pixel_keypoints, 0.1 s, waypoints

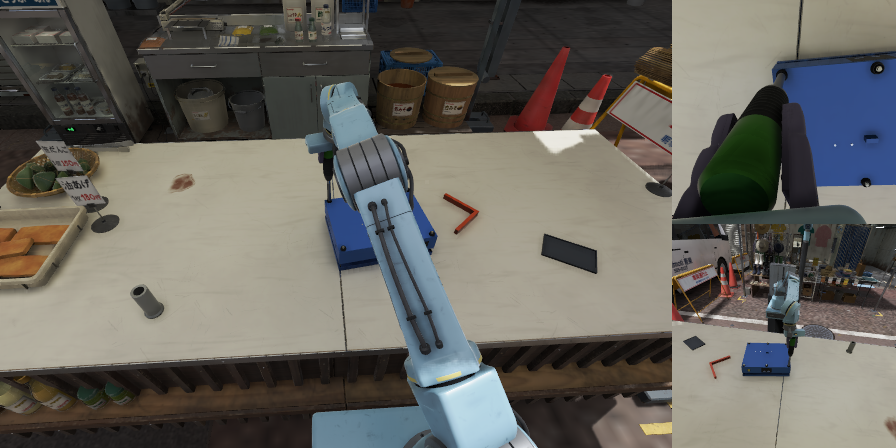R -8 -192 915, -10 44 89, 95 -23 22, 30. Base. Camera 778, 0 -70 -72

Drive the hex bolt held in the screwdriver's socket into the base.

R500353500493399504499397496 B500500500
